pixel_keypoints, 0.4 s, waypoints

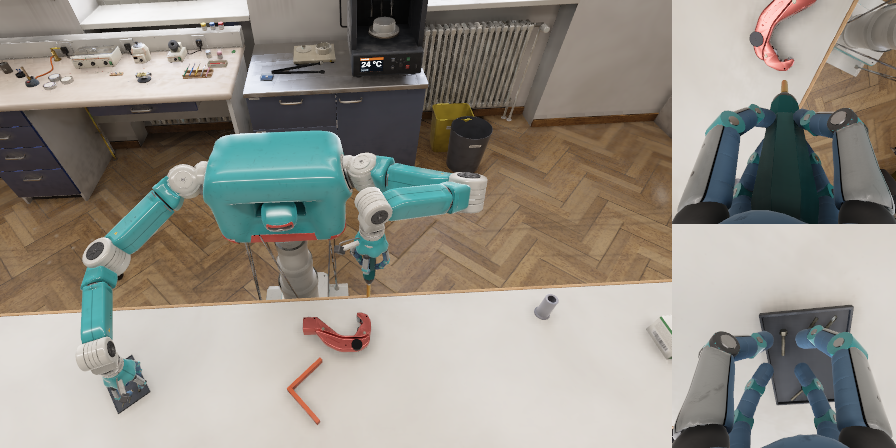R -586 463 1123, 3 66 75, -98 -12 15, 32, tips 0 -22 123, 23 0 123, 0 24 124, -23 0 123. L 90 106 1033, 3 68 74, -94 -24 25, 25, tips 0 20 122, 19 0 123, 0 -19 123, -20 0 123. Base. Camera 1930, -4 -67 -74

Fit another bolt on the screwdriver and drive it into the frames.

R284720514306744515298742511t500514497i483500495m500482495r517500495 L534513499527554497538559501t501482491i471496482m503529482r526496485 B500500500
